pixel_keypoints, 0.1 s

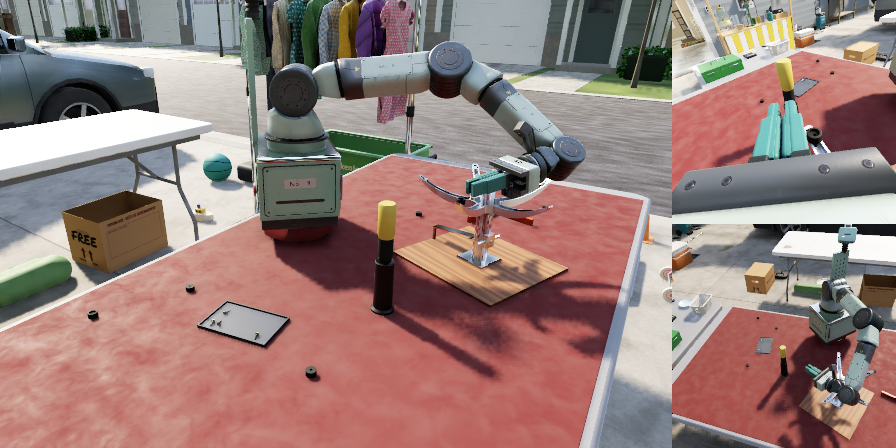R 276 -73 960, -91 29 -29, -39 -37 84, 6. Camera 548, 1 -92 -40

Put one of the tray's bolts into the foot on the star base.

R684423501640448503634444498
